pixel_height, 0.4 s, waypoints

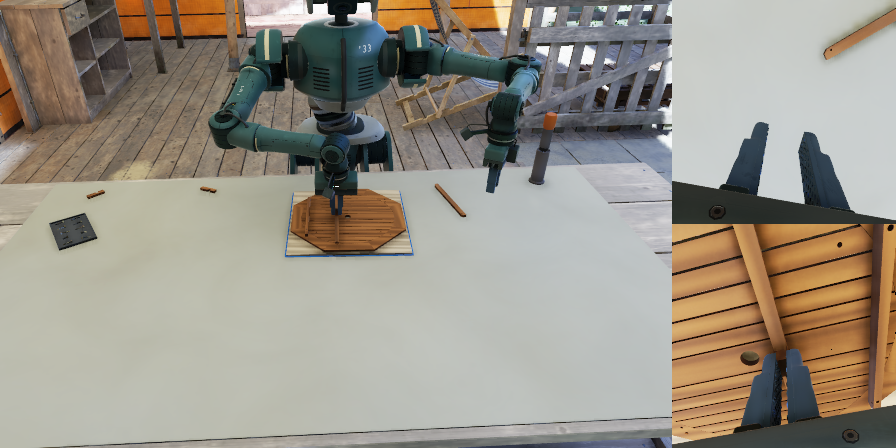R -9 753 1206, 0 98 20, -100 0 0, 7. L 390 650 1151, -1 100 1, 47 0 89, 28. Base. Camera 793, -1 55 83, 100 1 0

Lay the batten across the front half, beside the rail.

R336211032500500500494 B500500500
